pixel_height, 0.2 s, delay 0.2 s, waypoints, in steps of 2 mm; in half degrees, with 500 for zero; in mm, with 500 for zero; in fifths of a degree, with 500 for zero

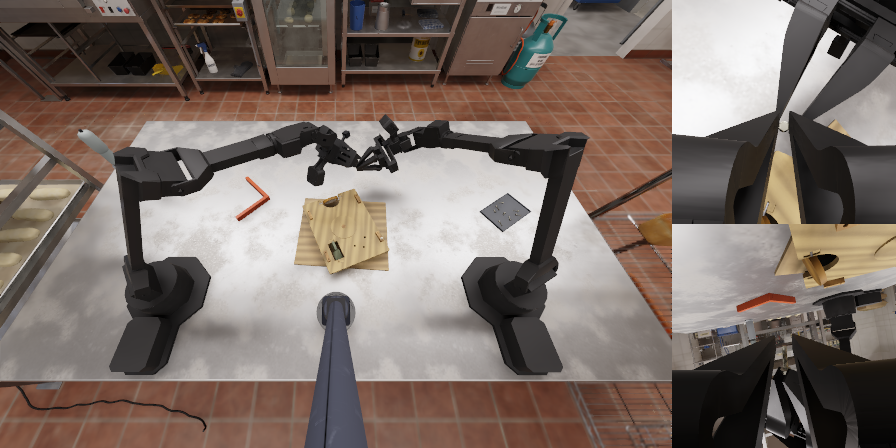R 75 531 522, -90 37 -24, 21 -14 -97, 11. L 56 511 519, 59 76 29, 65 -23 -73, 6. Head 0 60. Camera 1412, 0 87 50, 100 0 0

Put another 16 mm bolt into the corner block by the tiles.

R364163443500500499500 L353162450500500500494 E499500
